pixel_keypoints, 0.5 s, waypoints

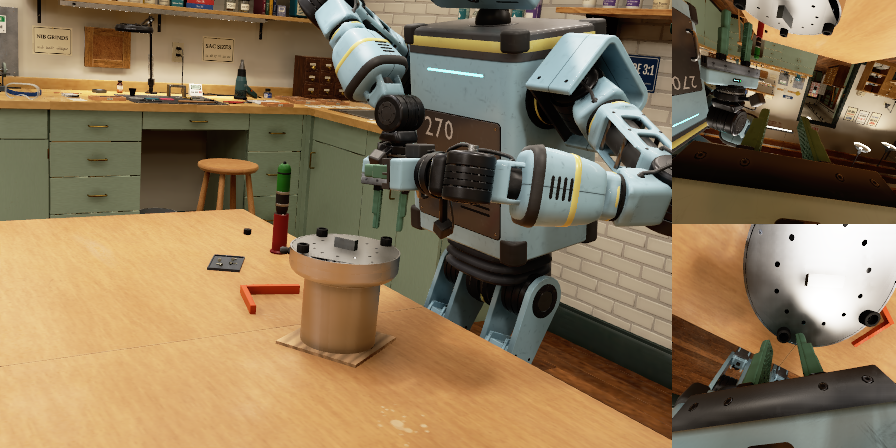R 99 -2 1488, -9 97 23, -97 -14 20, 34. L 79 -88 1279, -52 -11 85, -85 6 -52, 41. Base. Camera 572, 8 -97 -24

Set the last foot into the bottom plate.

R520378529530472523505468527 L592425500
